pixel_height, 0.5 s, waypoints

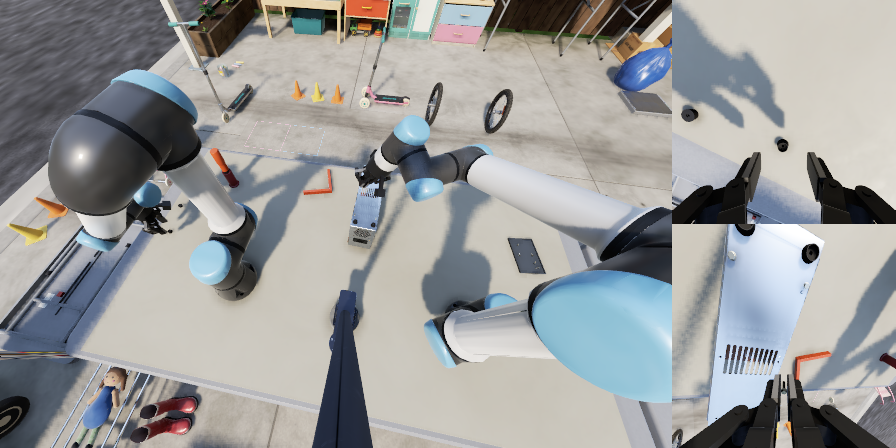R 101 613 508, -29 93 22, -96 -27 -9, 6. L -697 784 432, 0 100 0, 34 0 -94, 50. Camera 846, 0 87 49, 100 0 0

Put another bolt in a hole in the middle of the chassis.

R363181235504463479499
